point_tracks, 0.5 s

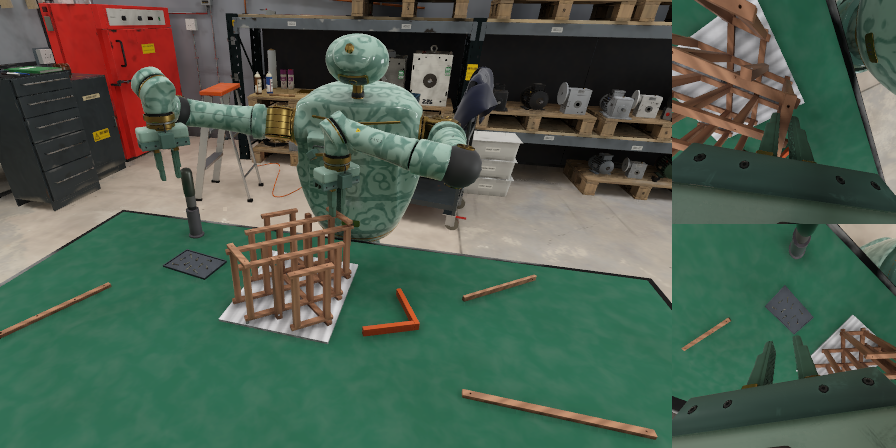R -421 -127 985, -2 89 46, 82 -25 51, 25. L 1 -35 1011, -2 88 47, 82 -26 51, 13. Base. Camera 628, 2 -88 -47
0: (160.3, 125.9, 0.930)
1: (160.0, 174.9, 0.974)
2: (178.6, 171.5, 0.997)
10: (336.0, 165.7, 0.955)
11: (340.5, 208.0, 1.019)
12: (330.0, 211.1, 1.002)
base: (0.000, 0.000, 0.000)

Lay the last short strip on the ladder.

0: (160.3, 126.0, 0.930)
1: (160.0, 174.9, 0.974)
2: (178.6, 171.5, 0.997)
10: (336.2, 169.2, 0.961)
11: (338.6, 211.6, 1.022)
12: (332.3, 213.5, 1.012)
